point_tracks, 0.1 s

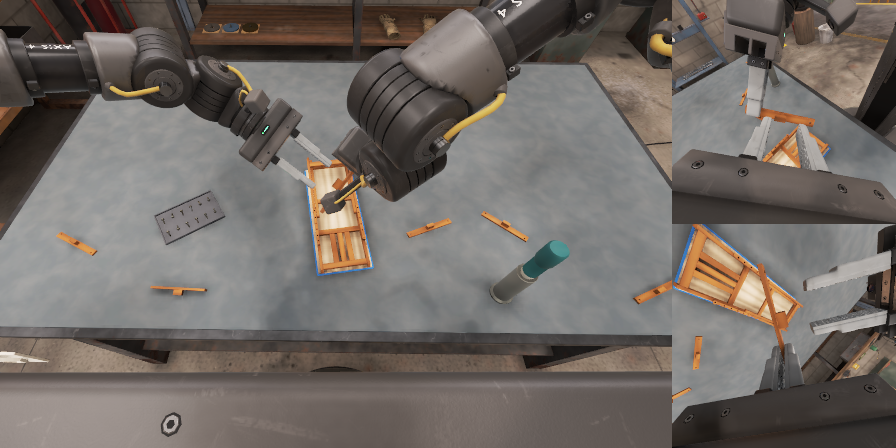R 36 -100 554, -18 -13 97, -77 -60 -22, 4. L -34 -91 546, 78 58 25, -60 80 1, 36. Base. Head 0 58. Camera 653, 0 -53 -85
0: (376.5, 163.0, 0.437)
1: (360.8, 171.0, 0.557)
2: (350.4, 162.2, 0.552)
10: (258.0, 125.6, 0.517)
11: (306.2, 183.6, 0.546)
12: (325.3, 158.0, 0.546)
base: (0.000, 0.000, 0.000)
head: (-0.002, 1.013)

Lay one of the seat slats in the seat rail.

0: (372.2, 164.0, 0.435)
1: (356.6, 170.3, 0.554)
2: (347.9, 163.2, 0.550)
10: (265.9, 132.1, 0.522)
11: (313.8, 188.9, 0.550)
12: (332.6, 163.3, 0.549)
